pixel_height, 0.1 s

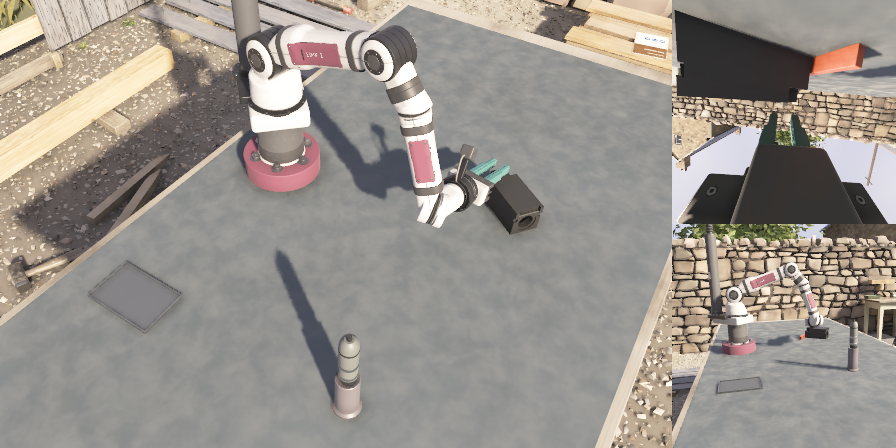R 330 790 897, 66 24 72, -74 1 67, 18. Camera 880, 0 73 68, 100 0 0

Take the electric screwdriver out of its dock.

R496166090
